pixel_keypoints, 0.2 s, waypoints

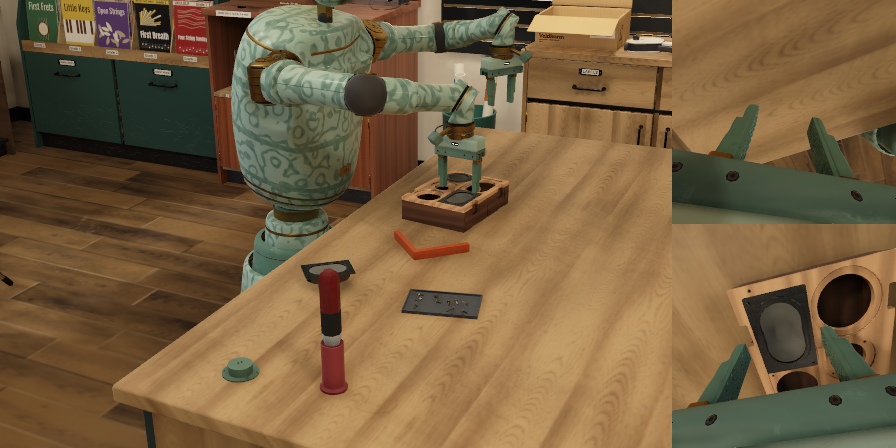R 294 -95 2233, 4 93 37, -81 -19 56, 76. L 459 -347 2617, 4 93 37, -90 20 -40, 53. Base. Camera 855, -3 -93 -38

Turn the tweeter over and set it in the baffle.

R621359497639436497604427497 L664250500652316500673311500 B500500500
